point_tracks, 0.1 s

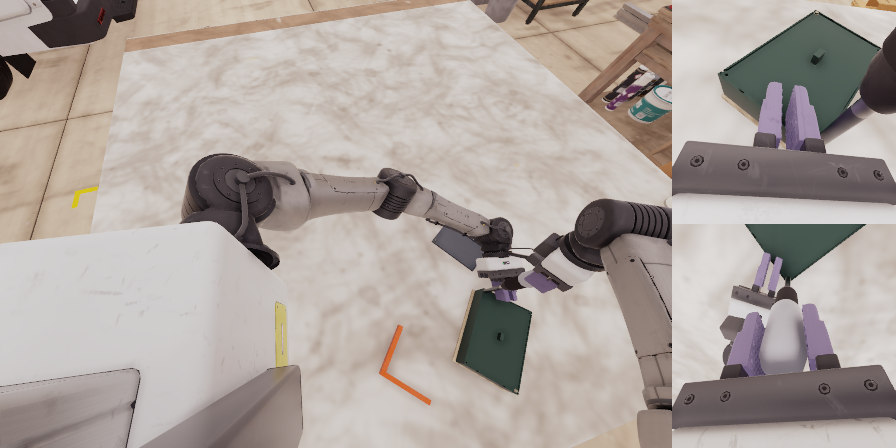R 419 106 450, 11 58 81, -82 51 -25, 34. L 454 192 599, 10 98 -17, -100 9 -4, 9. Base. Camera 1455, 0 -42 -91
0: (592.2, 246.0, 0.353)
1: (551.4, 268.0, 0.457)
2: (535.5, 283.4, 0.443)
10: (494.8, 249.8, 0.620)
11: (499.6, 295.2, 0.599)
12: (510.0, 294.1, 0.600)
base: (0.000, 0.000, 0.000)

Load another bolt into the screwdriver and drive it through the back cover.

0: (598.8, 244.6, 0.344)
1: (553.0, 270.2, 0.445)
2: (543.0, 280.0, 0.436)
10: (493.4, 250.2, 0.624)
11: (497.6, 295.3, 0.603)
12: (508.1, 294.2, 0.605)
